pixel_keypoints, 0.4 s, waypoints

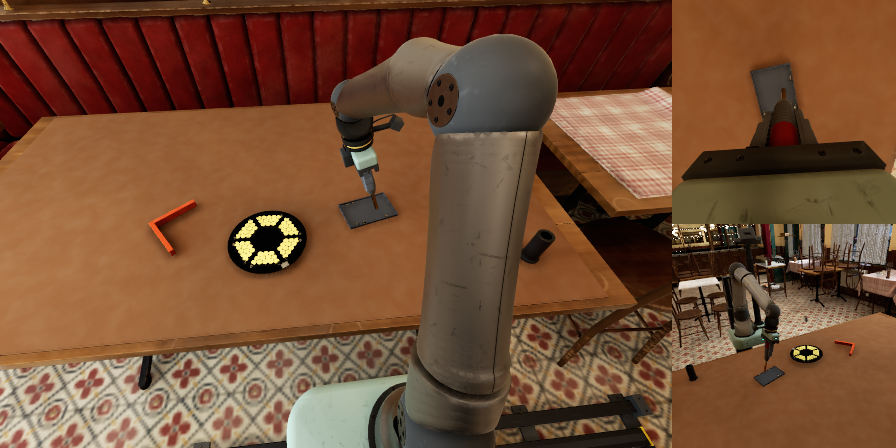R 78 -109 759, 22 58 78, 23 75 -62, 30. Base. Camera 651, 0 -64 -77

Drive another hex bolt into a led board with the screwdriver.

R483400555512439516513447540 B500500500
